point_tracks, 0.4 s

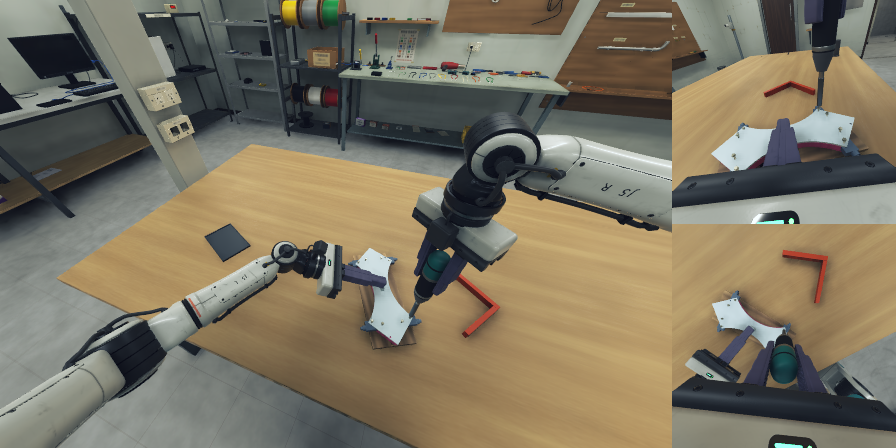R 179 103 426, 1 72 69, 50 60 -62, 36. L 117 152 590, 93 28 23, -3 69 -72, 0. Base. Head 0 44. Camera 578, 0 -72 -69
0: (451.8, 233.8, 0.343)
1: (418.4, 266.6, 0.443)
2: (441.2, 288.8, 0.408)
10: (337.1, 270.1, 0.562)
11: (379.9, 284.2, 0.582)
12: (379.0, 277.6, 0.597)
base: (0.000, 0.000, 0.000)
head: (-0.002, 0.766)

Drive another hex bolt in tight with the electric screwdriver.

0: (451.9, 233.3, 0.342)
1: (425.4, 272.9, 0.431)
2: (433.5, 280.7, 0.419)
10: (336.9, 270.9, 0.564)
11: (379.2, 285.2, 0.586)
12: (378.4, 278.6, 0.600)
